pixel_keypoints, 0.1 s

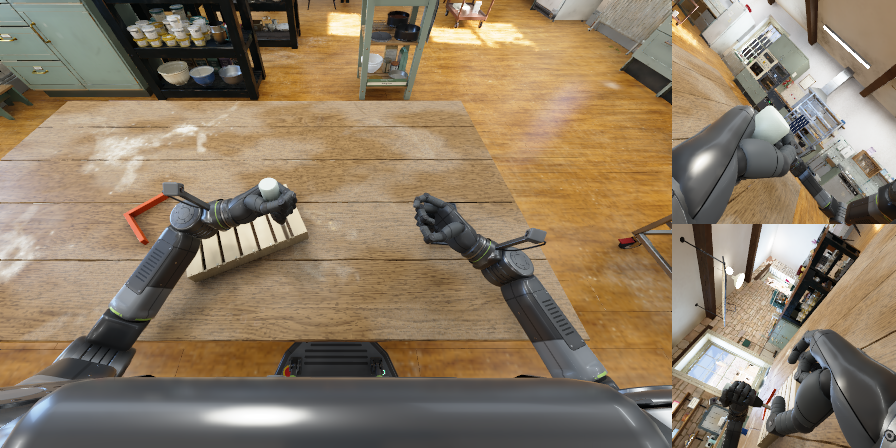R 171 -16 483, -98 -6 -21, -6 -84 53, 30, tips 16 16 107, 16 78 107, 6 44 74, -10 40 66, -21 39 59. L -75 -26 425, 86 38 -34, -48 81 -33, 0, tips 35 -63 103, 20 -37 69, 6 -35 69, -9 -31 64, -22 -30 62. Base. Head 0 53. Camera 1325, 0 -53 -85

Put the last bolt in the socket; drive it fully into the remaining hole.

R625493501581500504575476497t499500500i500500500m500500500r500500500l501500500 L415449507457485504463473505t499498499i501491487m499489490r499488489l500489484 B500500500
